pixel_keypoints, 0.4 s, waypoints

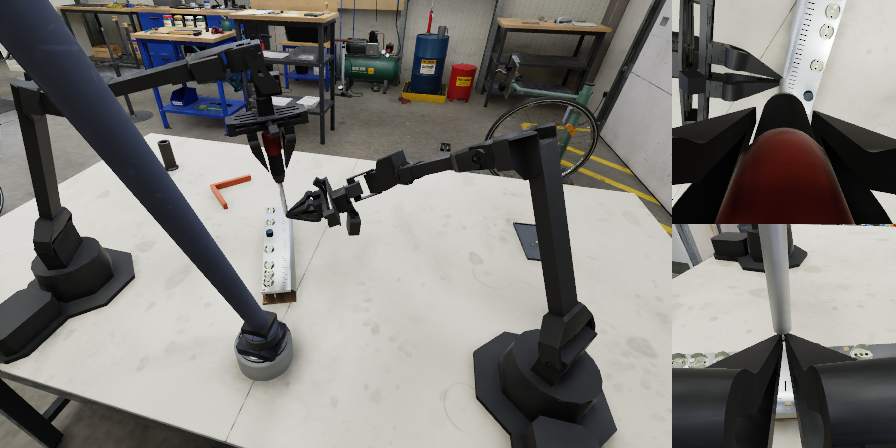R -101 -20 774, -92 37 12, -14 -60 79, 2. L -121 -122 691, 7 79 61, -95 24 -19, 34. Camera 571, 1 -80 -60

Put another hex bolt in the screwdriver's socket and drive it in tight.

R503456500455489503455482496 L428320500428411506451407494
